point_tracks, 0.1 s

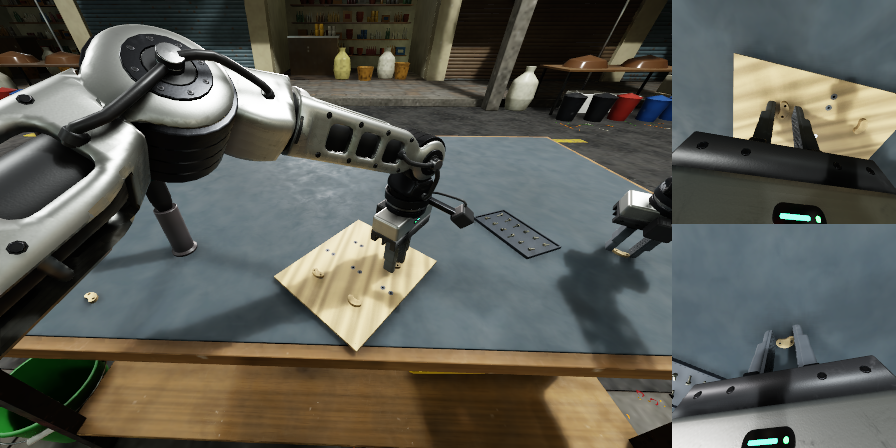R 589 48 520, 15 64 75, 82 35 -45, 26. L 111 69 481, 0 80 60, -69 43 -58, 24. Base. Camera 367, 0 -80 -61
0: (672.8, 205.8, 0.429)
1: (608.1, 242.2, 0.530)
2: (637.9, 250.8, 0.509)
10: (404.2, 206.2, 0.409)
11: (387.2, 265.5, 0.468)
12: (400.1, 253.5, 0.494)
base: (0.000, 0.000, 0.000)

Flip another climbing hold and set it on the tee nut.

0: (672.9, 205.8, 0.429)
1: (616.2, 244.5, 0.524)
2: (629.3, 248.3, 0.515)
10: (404.3, 205.7, 0.408)
11: (387.2, 265.2, 0.468)
12: (400.2, 253.2, 0.493)
